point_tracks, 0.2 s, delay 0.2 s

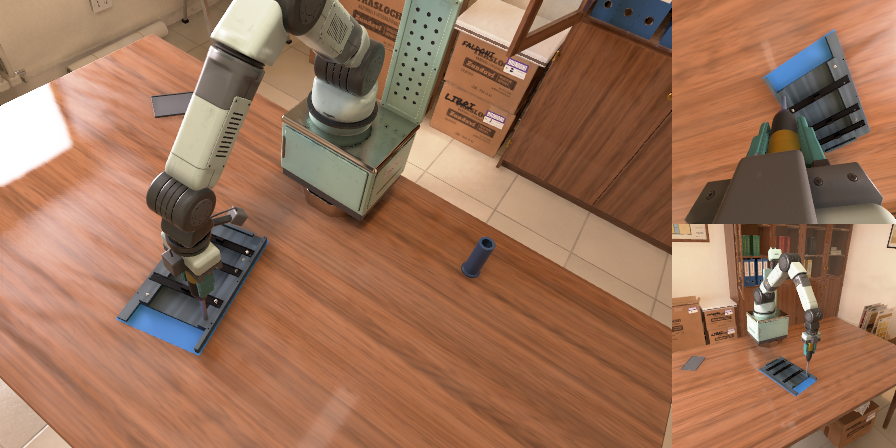R -251 103 862, -12 61 78, -73 -59 34, 37. Camera 1703, 12 -62 -78
0: (189.1, 241.0, 0.768)
1: (206.8, 289.6, 0.852)
2: (187.0, 269.9, 0.872)

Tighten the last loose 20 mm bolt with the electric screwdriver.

0: (189.1, 241.4, 0.771)
1: (200.3, 283.4, 0.861)
2: (193.4, 276.6, 0.868)
